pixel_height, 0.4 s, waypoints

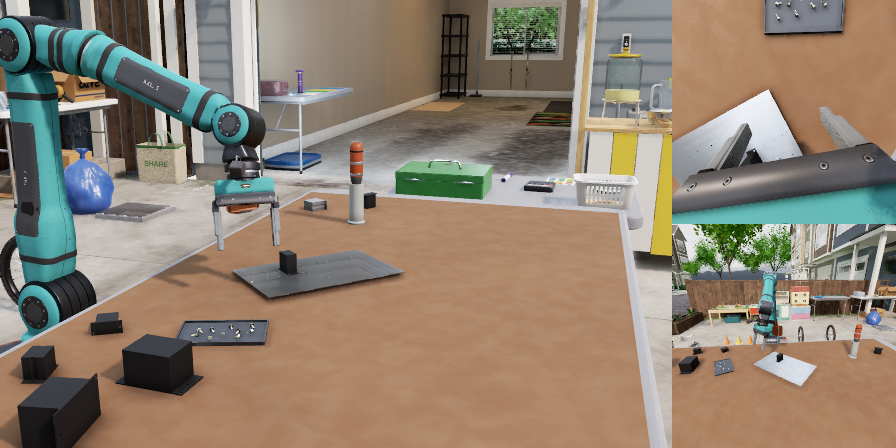R -170 373 1323, 8 96 -28, -97 1 -25, 95. Camera 475, 0 25 97, 100 0 0

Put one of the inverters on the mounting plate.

R215262109508533502500
